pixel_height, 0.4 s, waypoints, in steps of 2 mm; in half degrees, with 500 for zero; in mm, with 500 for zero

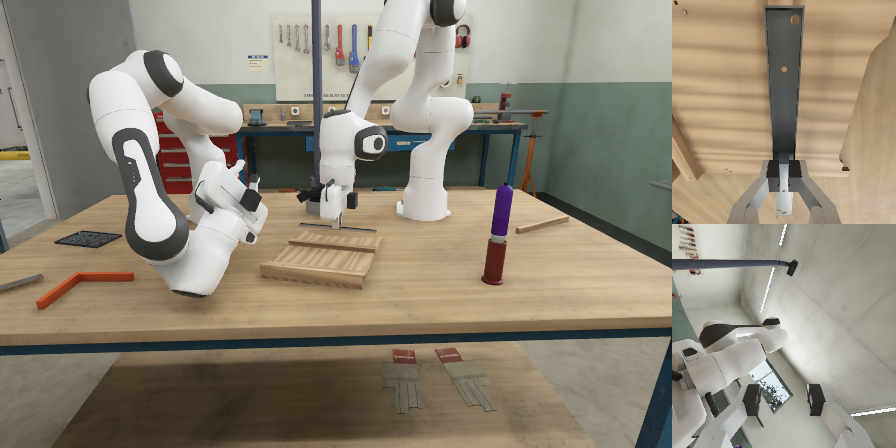R -195 182 849, 33 -71 62, -34 -70 -62, 40. L 1 344 986, -1 100 -2, 25 2 97, 7. Camera 1186, 0 33 94, 100 0 0

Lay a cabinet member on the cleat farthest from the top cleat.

R247172502499500500500 L335232407502499499493
